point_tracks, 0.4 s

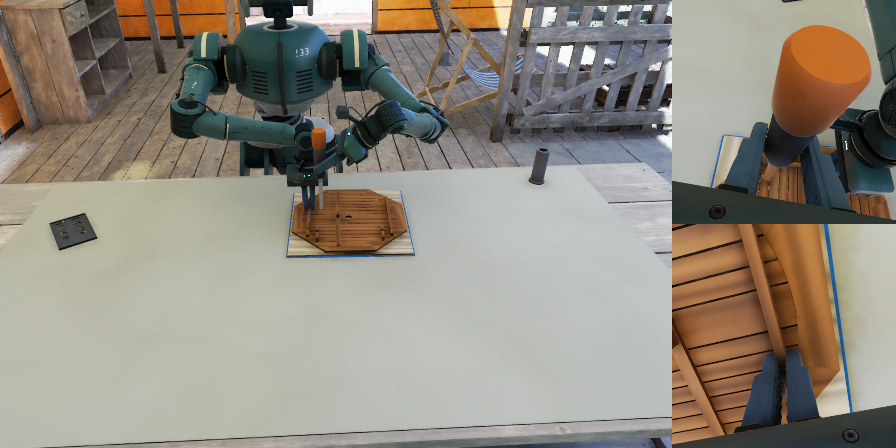R -76 -54 1464, 2 84 55, -100 2 1, 6. L -38 -143 1257, -78 47 40, 9 -56 82, 29. Base. Camera 793, -1 -83 -55
0: (306.1, 166.3, 1.398)
1: (313.0, 204.0, 1.464)
2: (303.7, 204.2, 1.464)
10: (359.0, 137.5, 1.208)
11: (320.7, 159.5, 1.277)
12: (318.3, 168.8, 1.236)
base: (0.000, 0.000, 0.000)

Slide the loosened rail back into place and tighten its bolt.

0: (306.1, 167.2, 1.400)
1: (311.9, 204.9, 1.466)
2: (304.9, 205.1, 1.466)
10: (342.2, 153.1, 1.213)
11: (304.3, 176.1, 1.273)
12: (302.8, 180.0, 1.257)
